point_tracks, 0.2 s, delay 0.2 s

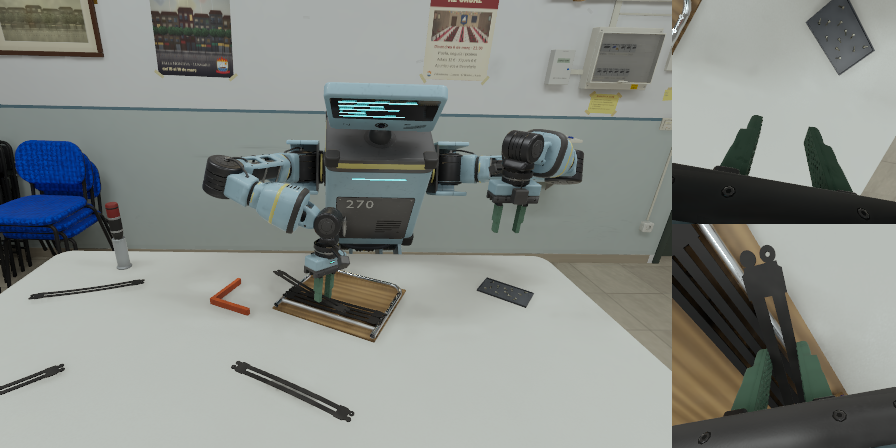R -35 194 1058, -8 95 30, -70 16 -69, 27. L 437 9 995, -3 92 38, 100 2 3, 44. Base. Camera 654, 2 -92 -38
0: (325.2, 253.3, 1.022)
1: (328.1, 291.7, 1.074)
2: (315.8, 296.5, 1.042)
10: (514.2, 181.4, 0.949)
11: (517.0, 226.6, 0.996)
12: (492.6, 226.2, 0.994)
base: (0.000, 0.000, 0.000)

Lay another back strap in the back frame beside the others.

0: (359.9, 251.6, 1.035)
1: (358.9, 290.0, 1.084)
2: (351.9, 294.4, 1.054)
10: (514.2, 181.8, 0.949)
11: (517.0, 226.9, 0.996)
12: (492.6, 226.6, 0.994)
